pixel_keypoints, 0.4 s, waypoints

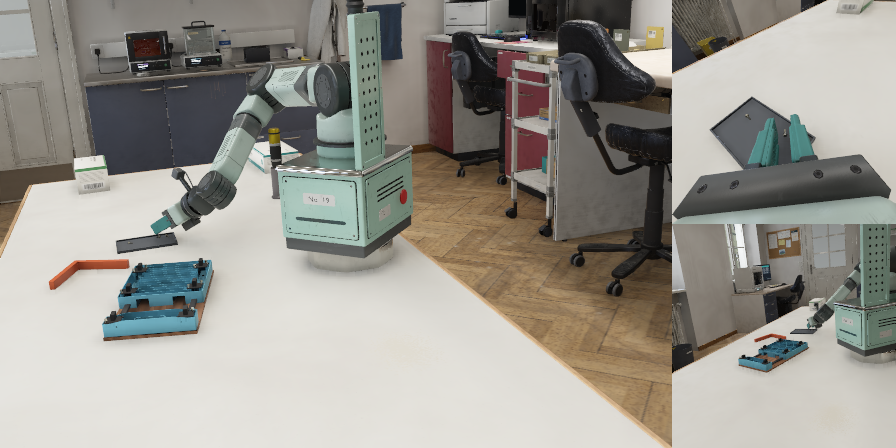R -450 5 1917, -73 38 56, 44 -35 82, 20. Camera 1347, -6 -95 -30

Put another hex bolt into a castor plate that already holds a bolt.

R352480501320509504327503499
